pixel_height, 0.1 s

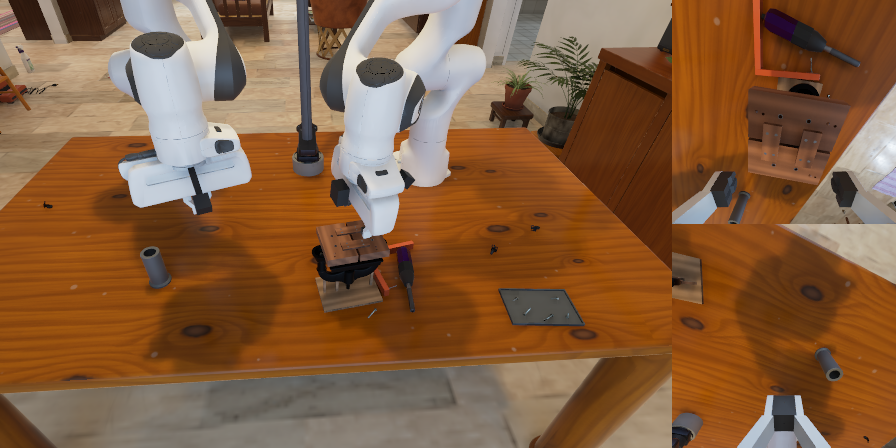R -246 431 583, 0 100 1, -90 0 -44, 0. L 44 464 604, -8 99 7, 38 10 -92, 80. Camera 669, 1 63 78, 100 -1 0

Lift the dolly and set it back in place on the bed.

R198205238500500500501 L352219195493511494500
